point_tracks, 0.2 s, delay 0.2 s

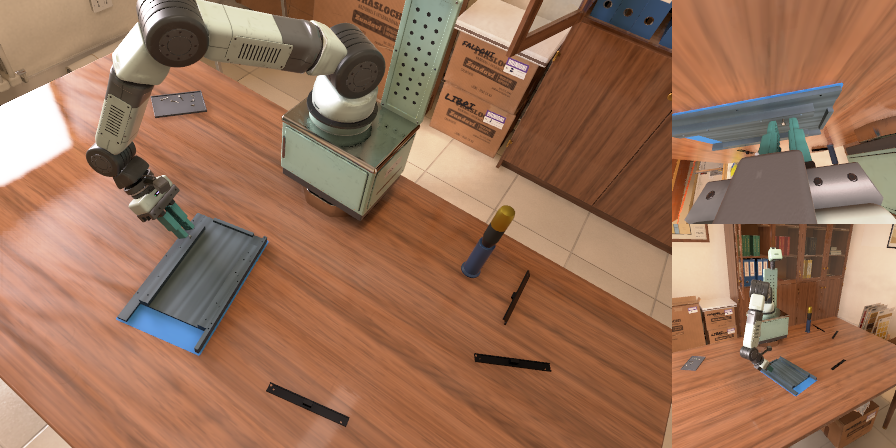R -348 12 1086, 50 70 51, 36 -70 61, 16. Camera 1703, 12 -62 -78
0: (146.0, 189.6, 1.025)
1: (178.3, 234.0, 1.075)
2: (187.1, 222.7, 1.098)

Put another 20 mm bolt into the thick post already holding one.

0: (145.4, 187.8, 1.020)
1: (177.4, 233.2, 1.069)
2: (187.4, 220.3, 1.094)
